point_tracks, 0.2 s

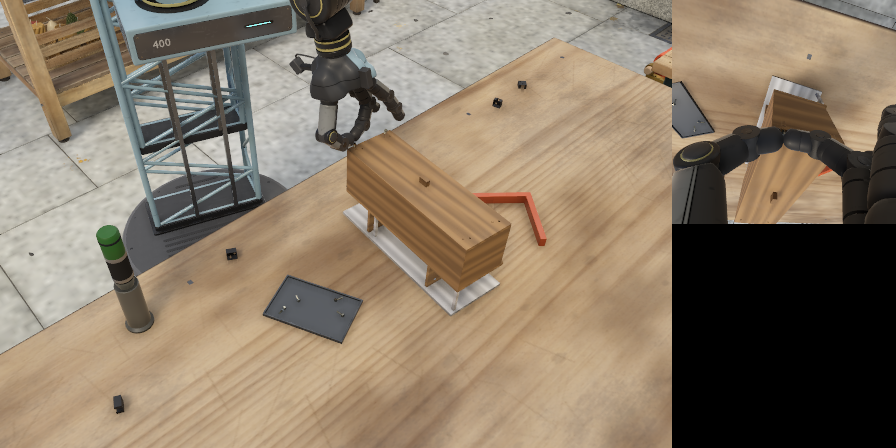R 30 -153 1149, 18 75 63, 61 -59 53, 0, tips 0 -13 158, 30 111 168, 0 9 160, -30 107 170. Base. Camera 1638, 0 -71 -71
0: (339.7, 79.9, 1.073)
1: (348.1, 141.8, 1.144)
2: (354.7, 136.1, 1.154)
3: (0.000, -0.013, 0.158)
4: (0.030, 0.111, 0.168)
5: (0.000, 0.009, 0.160)
6: (-0.030, 0.107, 0.170)
base: (0.000, 0.000, 0.000)

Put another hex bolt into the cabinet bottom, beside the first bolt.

0: (339.9, 79.7, 1.073)
1: (347.4, 142.5, 1.142)
2: (355.7, 135.3, 1.155)
3: (0.000, -0.016, 0.158)
4: (0.030, 0.117, 0.163)
5: (0.000, 0.014, 0.160)
6: (-0.030, 0.116, 0.164)
